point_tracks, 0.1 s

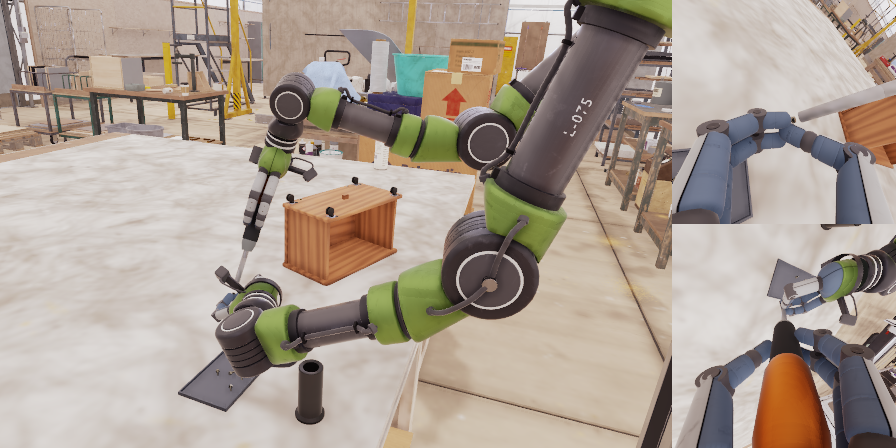R -153 -8 908, -31 95 -8, 12 -5 -99, 18, tips 0 -18 144, 12 19 146, -12 16 146. L -192 143 902, -50 11 86, 61 -66 44, 0, tips 0 4 128, 12 -3 130, -12 -4 131. Base. Camera 565, 4 -93 -35
0: (274.2, 158.7, 0.918)
1: (254.4, 219.1, 0.927)
2: (253.4, 218.0, 0.889)
3: (0.000, -0.018, 0.144)
4: (0.012, 0.019, 0.146)
5: (-0.012, 0.016, 0.146)
10: (255.5, 301.3, 0.799)
11: (236.2, 295.5, 0.906)
12: (228.7, 303.3, 0.898)
13: (0.000, 0.004, 0.128)
14: (0.012, -0.003, 0.130)
15: (-0.012, -0.004, 0.131)
base: (0.000, 0.000, 0.000)

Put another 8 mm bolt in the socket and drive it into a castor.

0: (273.7, 160.3, 0.917)
1: (254.1, 220.5, 0.920)
2: (253.2, 219.9, 0.897)
3: (0.000, 0.002, 0.135)
4: (0.012, 0.000, 0.138)
5: (-0.012, 0.001, 0.140)
10: (255.9, 300.8, 0.799)
11: (236.6, 295.0, 0.906)
12: (229.1, 302.9, 0.897)
13: (0.000, 0.003, 0.128)
14: (0.012, -0.002, 0.130)
15: (-0.012, -0.002, 0.130)
